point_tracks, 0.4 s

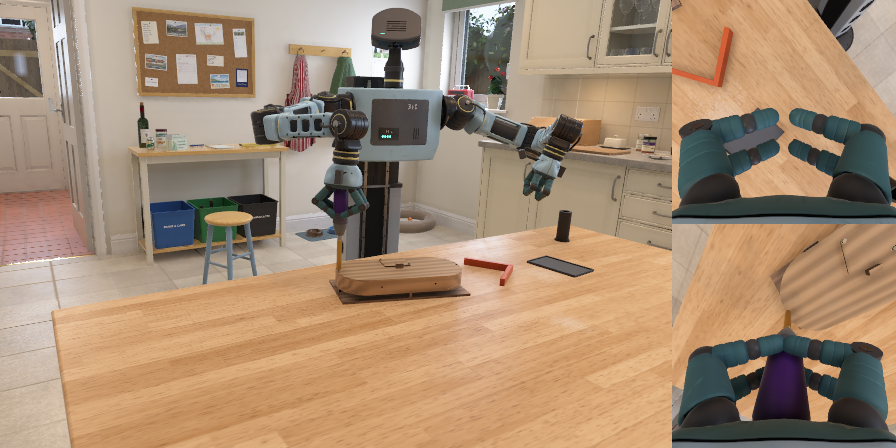R 8 -7 1209, -9 97 21, 96 15 -25, 0, tips 19 -7 105, 19 6 103, -19 13 107, -19 -13 109. L 566 -71 1525, -36 89 29, 19 -24 95, 8, tips 19 12 109, 19 -12 109, -19 -12 109, -19 12 109. Base. Camera 1228, 2 -97 -25
0: (343.6, 168.6, 1.184)
1: (334.4, 219.5, 1.212)
2: (342.7, 220.7, 1.207)
3: (0.019, -0.007, 0.105)
4: (0.019, 0.006, 0.103)
5: (-0.019, 0.013, 0.107)
6: (-0.019, -0.013, 0.109)
10: (548.3, 161.0, 1.490)
11: (527.9, 197.9, 1.539)
12: (529.4, 199.7, 1.512)
13: (0.019, 0.012, 0.109)
14: (0.019, -0.012, 0.109)
15: (-0.019, -0.012, 0.109)
16: (-0.019, 0.012, 0.109)
base: (0.000, 0.000, 0.000)

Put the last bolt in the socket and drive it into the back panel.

0: (342.5, 169.0, 1.185)
1: (333.6, 219.9, 1.213)
2: (341.9, 221.1, 1.208)
3: (0.019, -0.002, 0.101)
4: (0.019, -0.001, 0.098)
5: (-0.019, -0.002, 0.095)
6: (-0.019, 0.003, 0.095)
10: (548.3, 161.0, 1.490)
11: (527.9, 197.9, 1.539)
12: (529.4, 199.8, 1.512)
